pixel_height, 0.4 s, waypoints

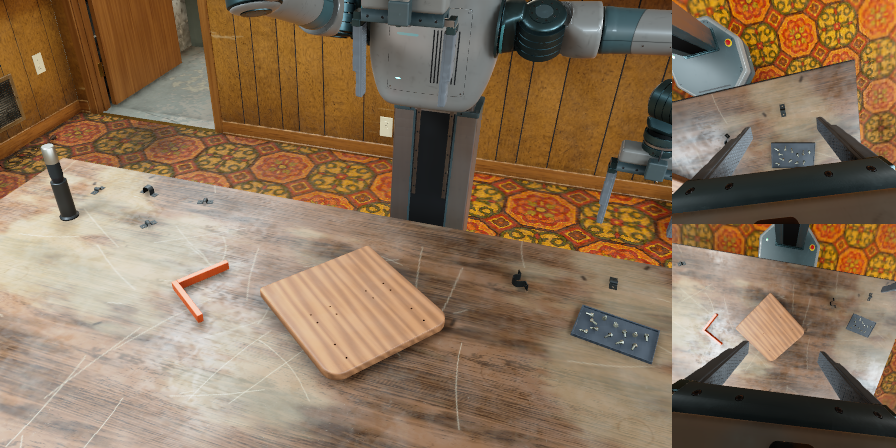R 103 390 944, 0 100 0, 94 0 -33, 128. L 595 695 996, 0 100 0, 92 0 -40, 119. Base. Camera 857, -1 57 82, 100 1 0

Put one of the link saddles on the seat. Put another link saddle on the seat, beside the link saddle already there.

R365107421500515500497 L625246101500500499429 B500500500
